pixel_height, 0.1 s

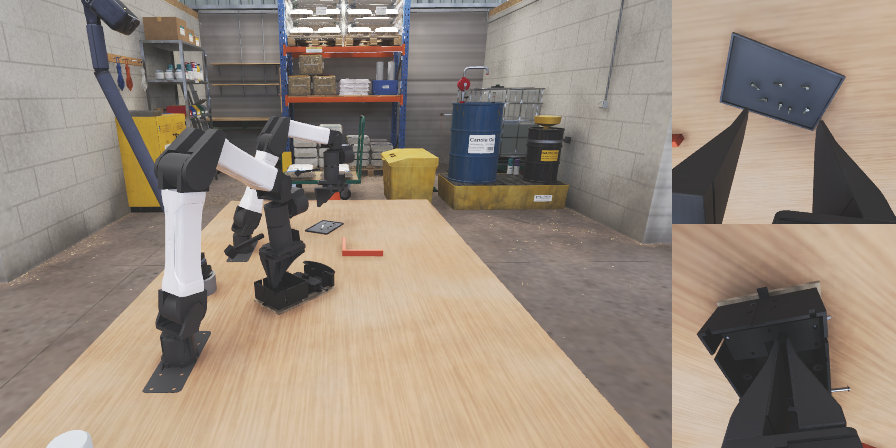R -160 446 947, 9 99 4, -71 4 70, 7. L -58 395 1566, 2 100 -1, 30 0 96, 62. Camera 498, 0 30 96, 100 1 0

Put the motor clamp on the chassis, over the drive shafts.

R272281055501500500493 L321201103500500500500
